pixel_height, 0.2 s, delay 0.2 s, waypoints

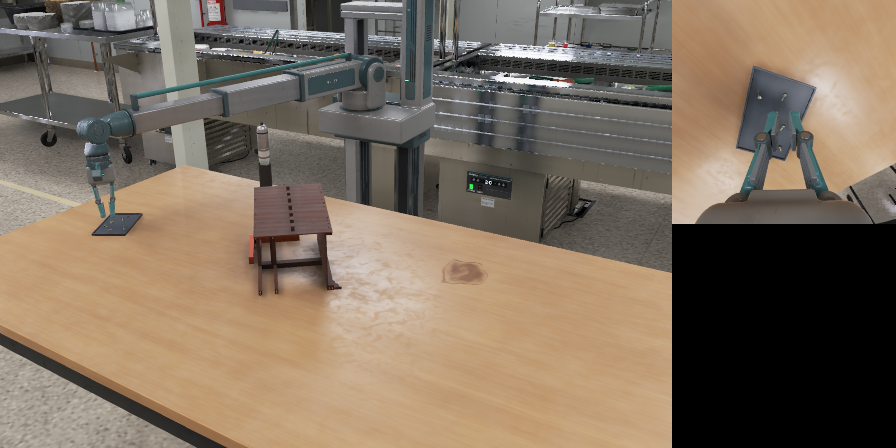R -662 710 1746, 4 99 -13, -96 0 -29, 13. Base. Camera 763, -1 40 92, 100 3 0

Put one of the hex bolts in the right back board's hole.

R108213050493559499500 B500500500
